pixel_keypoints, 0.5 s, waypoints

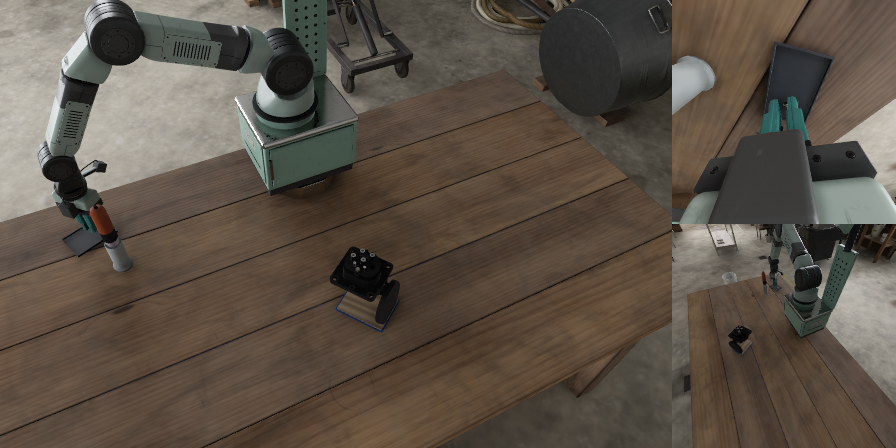R -617 2 1366, -2 63 77, -95 -26 19, 11. Camera 1113, 2 -64 -77

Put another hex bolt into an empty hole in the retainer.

R243459515264509514255504514
